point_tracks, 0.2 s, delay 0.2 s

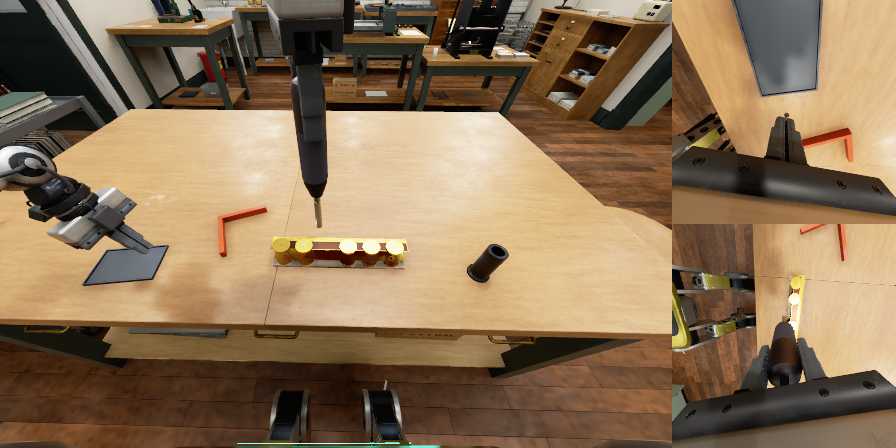R -31 -120 259, 0 66 75, -26 -72 64, 37. L -415 49 482, 28 63 72, 24 -77 58, 2. Base. Head 0 48. Camera 468, 0 -67 -74
0: (293.7, -40.6, 0.169)
1: (313.0, 130.7, 0.241)
2: (303.8, 109.7, 0.277)
10: (80.9, 207.8, 0.396)
11: (145.8, 241.7, 0.489)
12: (138.3, 250.1, 0.476)
base: (0.000, 0.000, 0.000)
head: (-0.002, 0.838)

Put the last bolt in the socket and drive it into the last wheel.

0: (299.1, -45.8, 0.165)
1: (316.1, 128.5, 0.239)
2: (308.2, 110.9, 0.269)
10: (85.9, 210.0, 0.390)
11: (158.8, 241.6, 0.473)
12: (151.3, 249.1, 0.468)
head: (0.000, 0.838)
